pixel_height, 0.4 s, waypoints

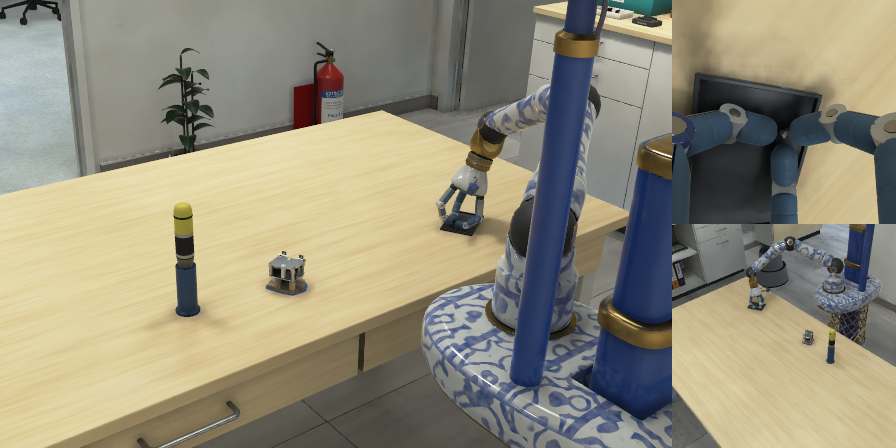R 303 877 1842, -32 94 -13, -76 -17 62, 11, tips 0 -14 133, 12 7 133, -12 7 132. Base. Camera 884, 1 43 90, 100 -3 0

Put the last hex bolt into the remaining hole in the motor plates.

R451224005500500500490t500505500i495498500m504498500 B500500500
